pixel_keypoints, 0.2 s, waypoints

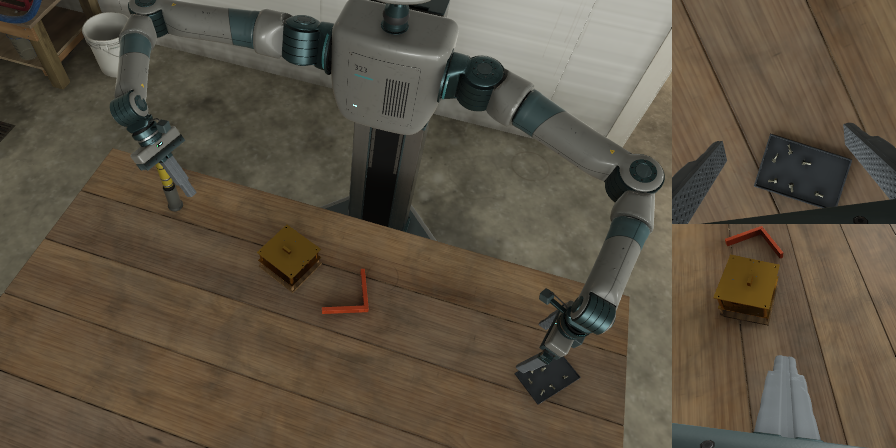R -389 -87 1505, 45 75 48, -59 65 -47, 0. L 496 305 1417, -18 45 87, 57 -68 47, 128. Base. Camera 1468, 2 -57 -82

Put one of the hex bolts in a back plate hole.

R327396500358446501350455499 L736665504727658501706728500 B500500500
